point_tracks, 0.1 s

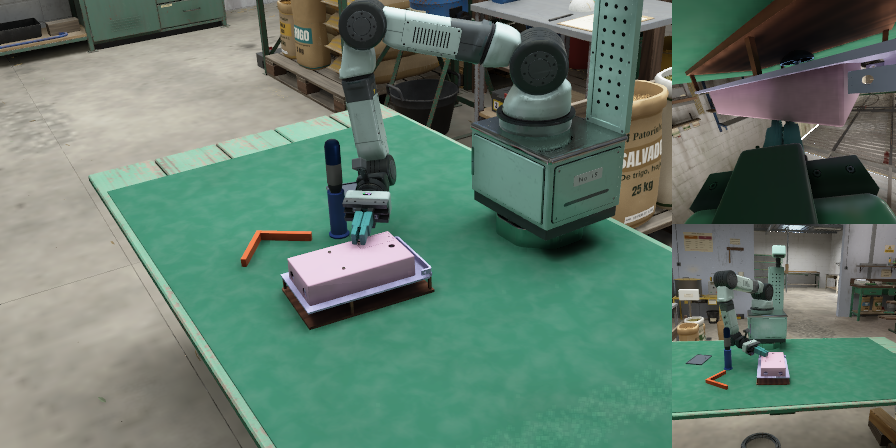R 47 25 1572, -21 64 -74, 97 4 -23, 6. Camera 854, -8 -88 -46
0: (368.3, 198.8, 1.661)
1: (351.8, 234.8, 1.575)
2: (364.4, 235.4, 1.569)

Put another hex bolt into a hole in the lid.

0: (368.2, 198.7, 1.661)
1: (348.4, 234.9, 1.577)
2: (367.7, 235.8, 1.568)
